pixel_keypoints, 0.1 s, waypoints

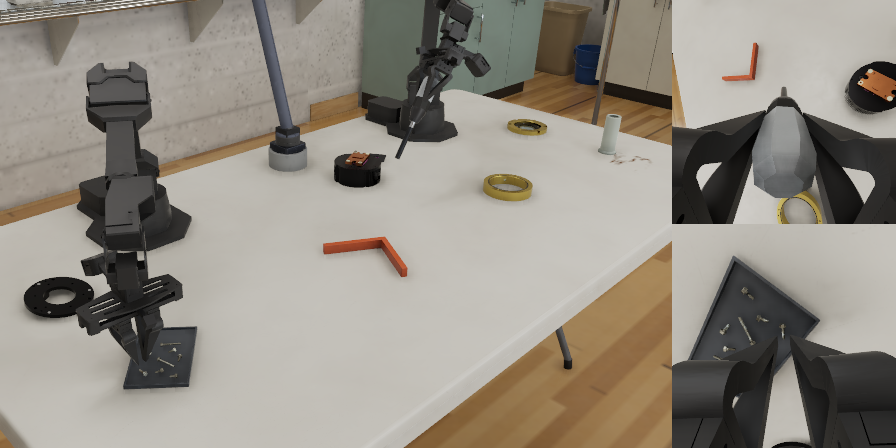R -297 196 1078, -2 89 45, -73 29 -62, 11. L 194 -279 1580, -40 92 -1, -29 -12 95, 33. Camera 703, 2 -89 -45

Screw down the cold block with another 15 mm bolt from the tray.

R296602505312697504296708506 L608236500582311498590309502
